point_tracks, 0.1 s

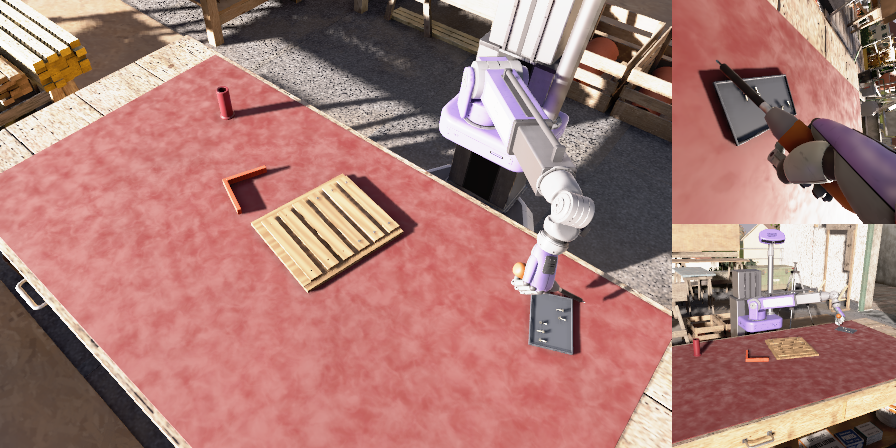R 427 142 1221, -41 33 85, 2 94 -35, 0, tips 36 65 102, 19 31 74, 6 29 74, -9 26 69, -20 27 69. Base. Camera 1092, 0 -63 -77
0: (556.1, 270.8, 1.118)
1: (516.3, 279.4, 1.224)
2: (517.5, 287.7, 1.217)
3: (0.036, 0.065, 0.102)
4: (0.019, 0.031, 0.074)
5: (0.006, 0.029, 0.074)
6: (-0.009, 0.026, 0.069)
7: (-0.020, 0.027, 0.069)
base: (0.000, 0.000, 0.000)

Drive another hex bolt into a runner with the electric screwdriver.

0: (547.3, 265.2, 1.116)
1: (507.6, 275.3, 1.220)
2: (509.1, 283.6, 1.213)
3: (0.034, 0.070, 0.099)
4: (0.019, 0.030, 0.063)
5: (0.005, 0.029, 0.072)
6: (-0.009, 0.029, 0.053)
7: (-0.017, 0.027, 0.053)
